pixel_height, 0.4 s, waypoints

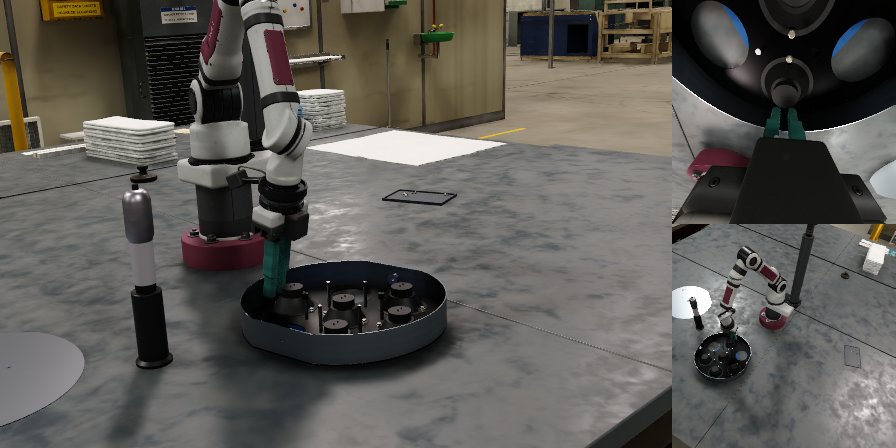R -111 400 1097, -15 97 18, -60 6 -80, 11. Camera 435, -1 27 96, 100 5 0

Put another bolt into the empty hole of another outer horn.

R273292025
